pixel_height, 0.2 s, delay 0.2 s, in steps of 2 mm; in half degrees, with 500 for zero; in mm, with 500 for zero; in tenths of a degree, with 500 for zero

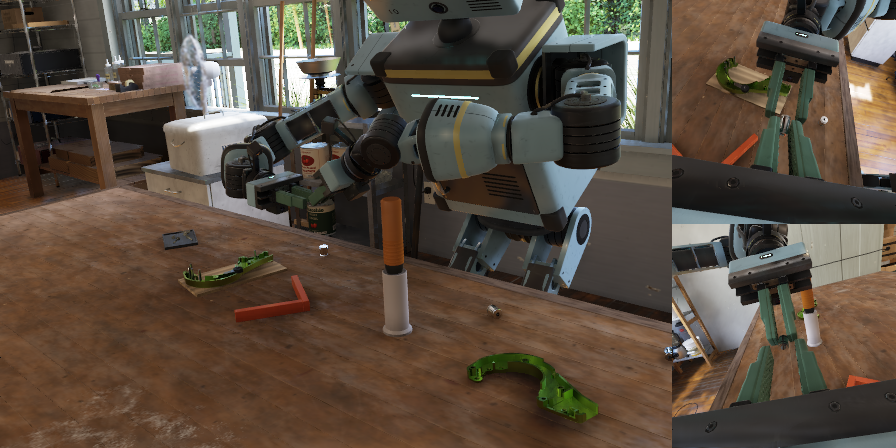R -79 338 1247, 70 8 -71, -72 0 -70, 25. L -55 327 1223, -58 57 58, 70 0 71, 11. Base. Camera 1264, -2 30 95, 100 7 0

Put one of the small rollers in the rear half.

R309200463 L318196468500500500489
